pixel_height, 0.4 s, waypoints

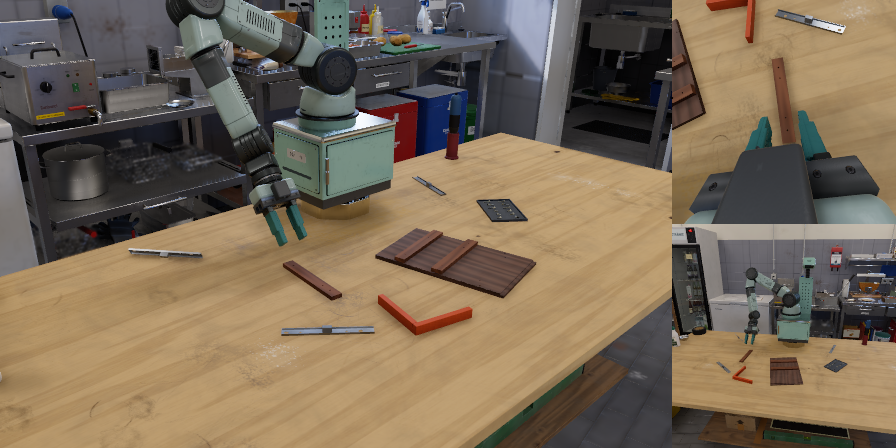R -95 565 1242, 40 77 -50, -80 2 -60, 40. Camera 647, 0 40 92, 100 0 0

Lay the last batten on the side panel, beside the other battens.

R288243055490502495500
